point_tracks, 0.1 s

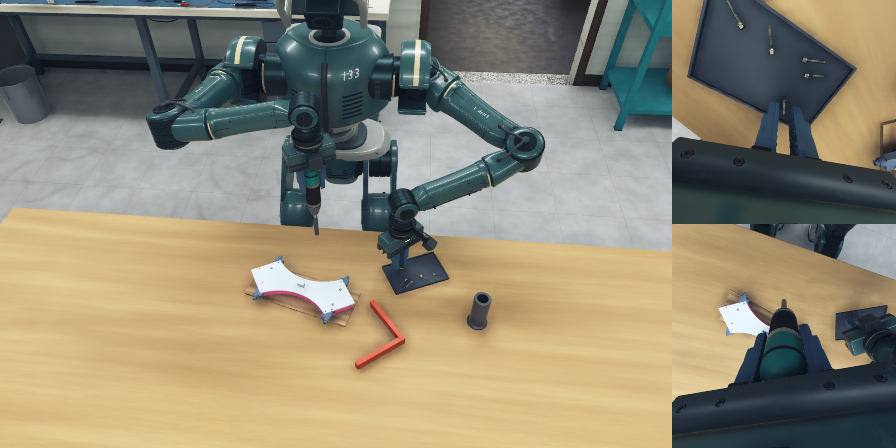R -56 -91 1290, 4 69 72, 93 -29 23, 36. L 163 100 1429, 4 69 72, -82 44 -38, 14. Base. Camera 1123, -4 -70 -72
0: (307.3, 143.3, 1.204)
1: (299.8, 187.5, 1.284)
2: (322.4, 180.8, 1.297)
10: (400.1, 230.0, 1.343)
11: (392.9, 264.7, 1.423)
12: (403.0, 258.6, 1.436)
base: (0.000, 0.000, 0.000)

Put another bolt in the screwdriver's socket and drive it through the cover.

0: (307.2, 142.7, 1.203)
1: (301.8, 186.4, 1.284)
2: (320.4, 180.9, 1.295)
10: (400.4, 231.9, 1.348)
11: (393.2, 266.5, 1.428)
12: (403.2, 260.5, 1.440)
